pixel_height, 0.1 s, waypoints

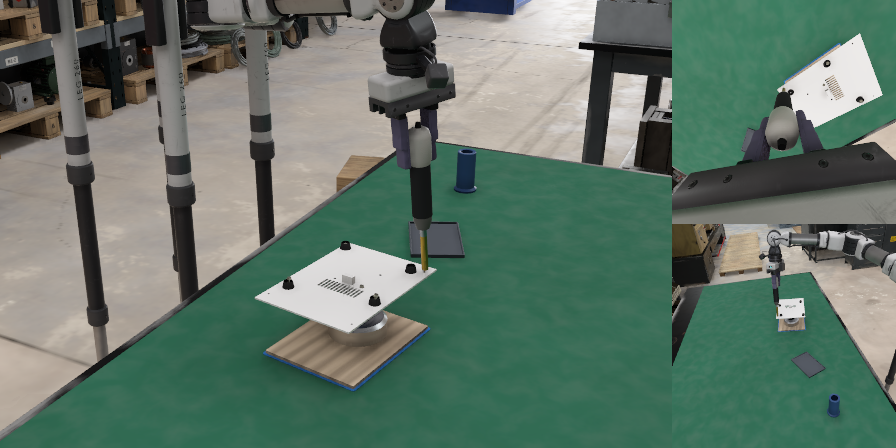R 108 389 1119, 10 99 3, -84 10 -53, 33. Base. Camera 670, 0 40 92, 100 1 0

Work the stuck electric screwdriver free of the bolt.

R412156277498500498467 B500500500
